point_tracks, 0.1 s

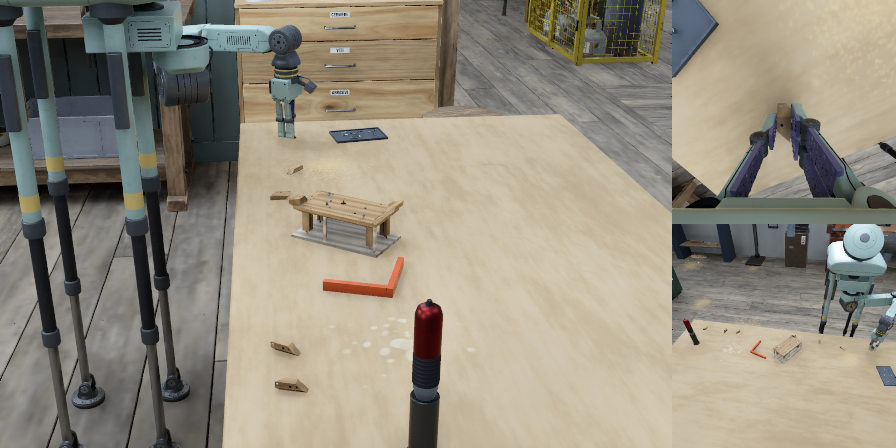R -130 -257 2322, 1 91 41, -43 37 -82, 17. Base. Camera 760, 0 -91 -41
0: (285.9, 85.8, 2.273)
1: (290.6, 126.9, 2.337)
2: (284.2, 130.7, 2.307)
base: (0.000, 0.000, 0.000)

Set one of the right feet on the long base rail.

0: (287.1, 85.7, 2.227)
1: (290.7, 128.7, 2.283)
2: (286.3, 130.6, 2.268)
